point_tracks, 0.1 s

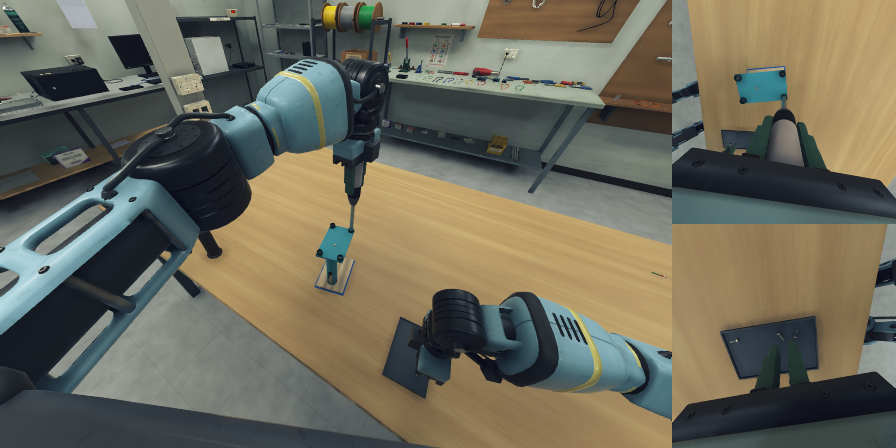R 187 298 489, 0 72 69, -40 63 -66, 12. L 44 -93 534, 0 72 69, 59 -56 58, 32. Base. Camera 600, 0 -72 -69
0: (437.7, 339.4, 0.407)
1: (421.5, 352.1, 0.500)
2: (419.2, 367.2, 0.479)
10: (357.0, 133.6, 0.450)
11: (359.3, 179.0, 0.549)
12: (347.5, 189.0, 0.518)
base: (0.000, 0.000, 0.000)

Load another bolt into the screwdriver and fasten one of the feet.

0: (437.6, 339.0, 0.407)
1: (421.4, 351.9, 0.501)
2: (419.2, 366.9, 0.479)
10: (357.0, 137.5, 0.456)
11: (358.0, 182.7, 0.551)
12: (348.5, 190.8, 0.527)
